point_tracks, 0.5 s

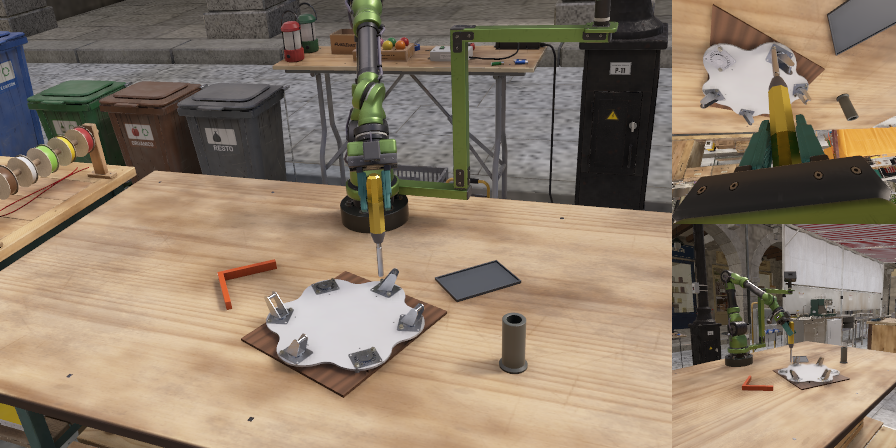R 77 -38 1340, 5 99 -15, 99 -7 -9, 34. Camera 783, -10 -89 -45
0: (370.9, 143.4, 1.358)
1: (360.9, 204.3, 1.342)
2: (388.7, 202.3, 1.337)

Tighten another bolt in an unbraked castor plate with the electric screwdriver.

0: (371.7, 149.9, 1.363)
1: (370.4, 210.0, 1.346)
2: (380.8, 209.3, 1.344)
